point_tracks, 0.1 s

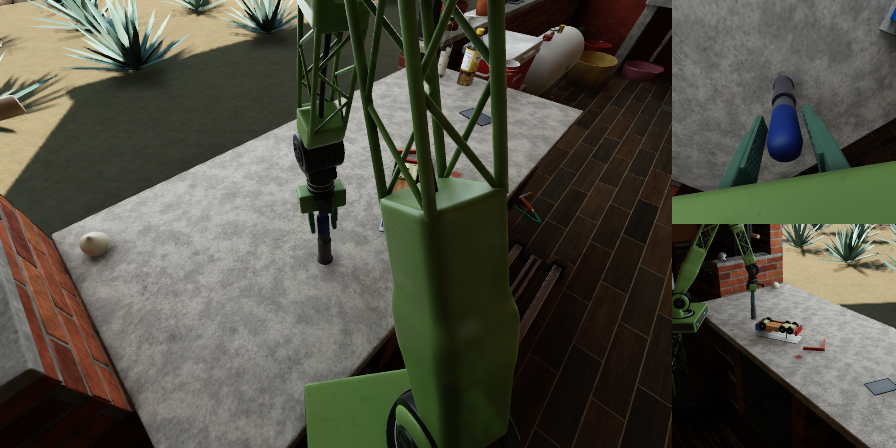R -34 11 799, 1 70 72, 96 -20 17, 46. Base. Head -8 48. Camera 739, 0 -67 -74
0: (320.3, 192.8, 0.713)
1: (310.3, 229.7, 0.793)
2: (334.4, 224.7, 0.804)
base: (0.000, 0.000, 0.000)
head: (-0.138, 0.838)

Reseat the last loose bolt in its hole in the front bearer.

0: (319.8, 179.8, 0.683)
1: (309.4, 219.5, 0.763)
2: (334.4, 214.5, 0.775)
head: (-0.136, 0.838)
